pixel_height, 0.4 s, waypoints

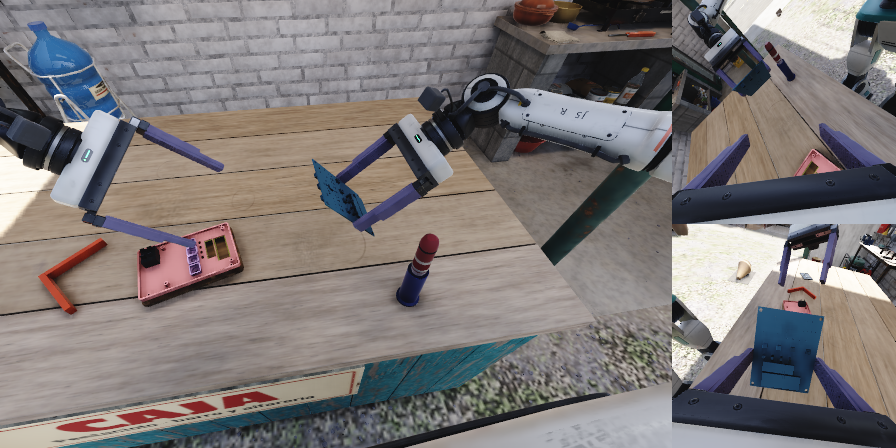R 31 367 377, -76 64 -15, -24 -5 97, 111. L -226 335 335, 72 68 14, -23 43 -87, 128. Base. Camera 556, 0 76 65, 100 0 0

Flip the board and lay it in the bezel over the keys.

R319187259486502547490 L217187276479482453500 B500500500
